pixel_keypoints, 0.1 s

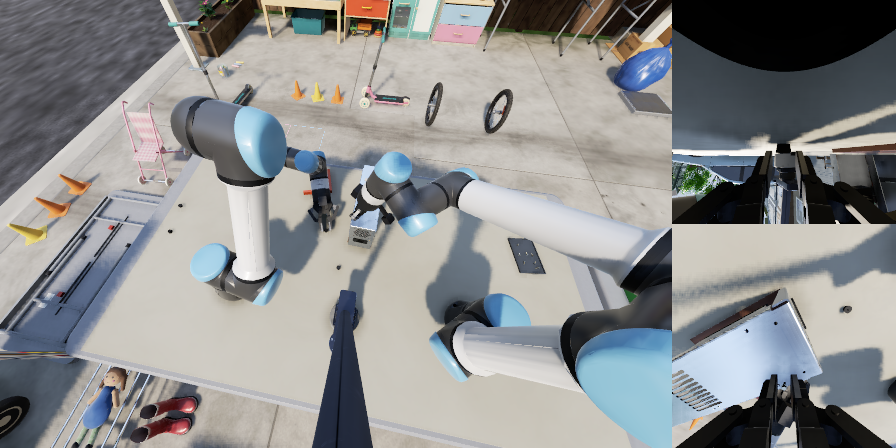R 77 -38 766, -20 32 93, -65 67 -37, 14. L -43 5 934, 13 99 9, 99 -14 8, 25. Camera 846, 0 -49 -87

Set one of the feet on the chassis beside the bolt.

R533459500 L485458500491500499486501501
